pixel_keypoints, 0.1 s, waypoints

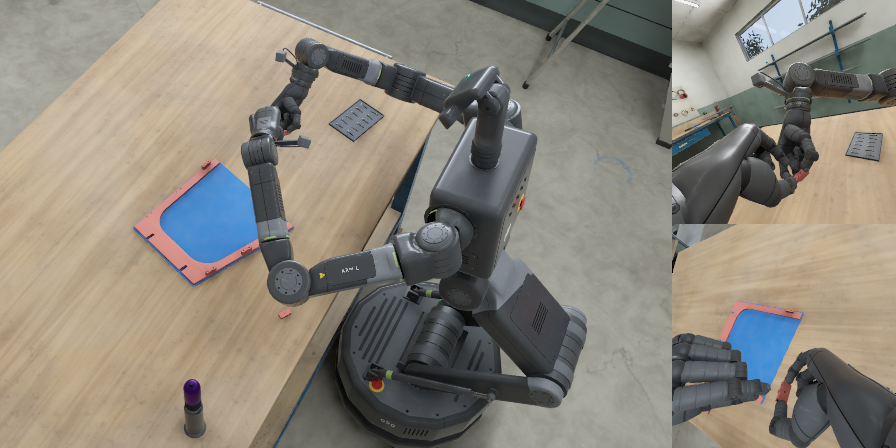R -131 -227 1969, 11 98 -17, -77 19 60, 14, tips 17 27 106, 18 67 107, 6 45 62, -10 43 56, -22 41 51. L -142 -239 1925, 15 12 98, 13 98 -14, 7, tips 15 -31 125, 15 -63 125, 7 -44 74, -10 -40 66, -21 -39 60. Base. Camera 1631, 12 -58 -80

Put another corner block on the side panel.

R444302500451366502446369498t501506497i501495498m500500500r500500500l501499500 L433341505445369504444349505t500500500i500500500m500500500r500500500l500500500 B500500500
